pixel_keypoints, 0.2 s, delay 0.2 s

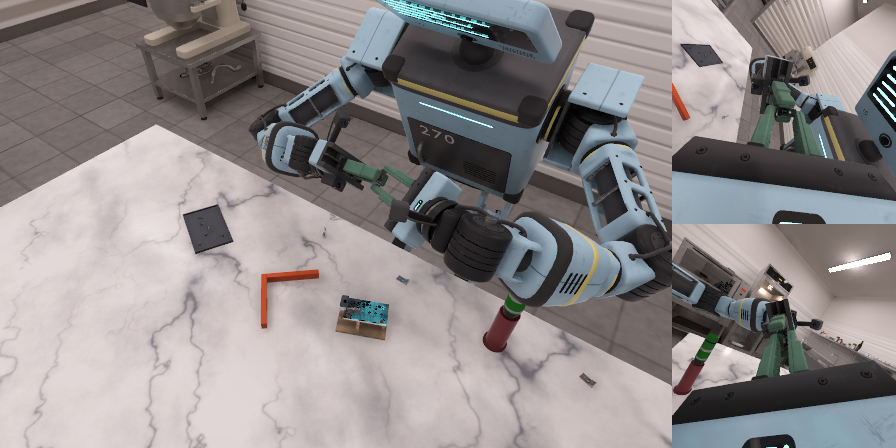R 68 -80 717, 60 29 -74, -67 -33 -67, 12. L 82 -71 708, -49 -49 72, 56 -81 -16, 27. Base. Camera 798, 1 -70 -71

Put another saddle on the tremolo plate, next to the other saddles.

R497408500546435505531420494 L595486500551428503545442497
